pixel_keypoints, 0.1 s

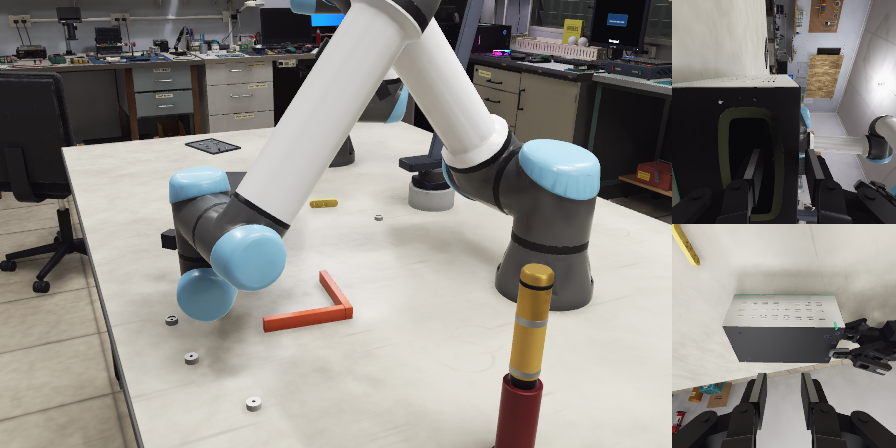R -40 -203 1147, -56 77 30, 2 38 -93, 30. L -179 -14 1095, -3 -38 92, 1 -92 -38, 36. Camera 471, 1 -93 -36

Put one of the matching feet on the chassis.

R515246500 L384534481392466483394513483
